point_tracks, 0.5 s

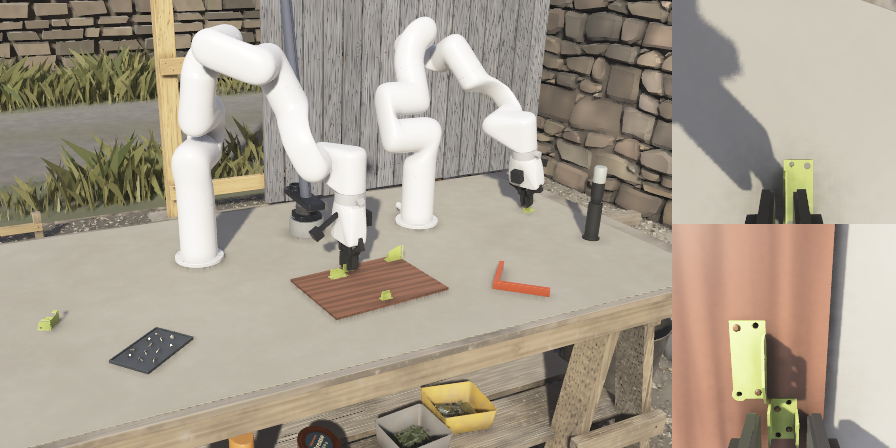R 32 84 1795, -1 93 36, -50 -32 81, 26. L 592 -80 2234, 18 84 51, 69 27 -67, 10. Camera 765, 1 -93 -36
0: (348.8, 211.7, 1.752)
1: (352.7, 260.2, 1.776)
2: (343.3, 253.6, 1.813)
10: (524.1, 163.2, 2.173)
11: (529.9, 198.4, 2.224)
12: (521.5, 196.1, 2.244)

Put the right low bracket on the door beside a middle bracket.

0: (349.0, 195.3, 1.737)
1: (352.9, 244.4, 1.762)
2: (343.4, 238.1, 1.799)
10: (524.2, 166.1, 2.178)
11: (528.5, 200.8, 2.233)
12: (522.9, 199.2, 2.246)
